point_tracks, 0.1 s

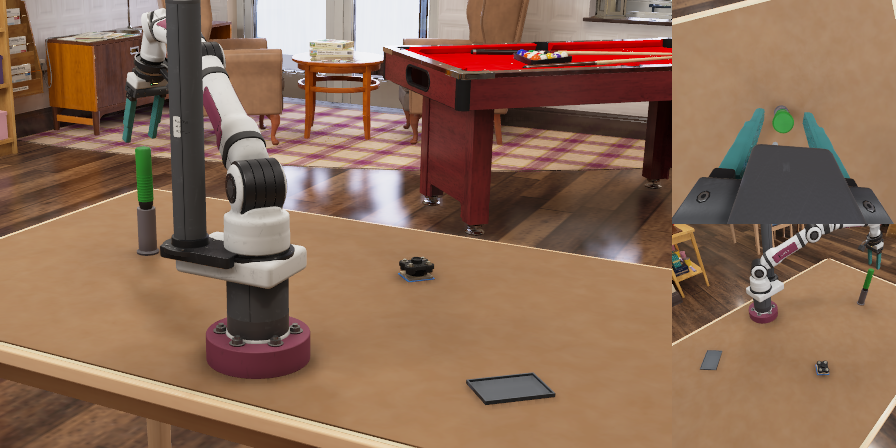R -406 -187 2175, -24 82 52, 74 -19 65, 50. Camera 701, 1 -96 -28
0: (147.5, 81.3, 2.113)
1: (124.2, 135.3, 2.152)
2: (153.5, 130.6, 2.198)

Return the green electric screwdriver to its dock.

done
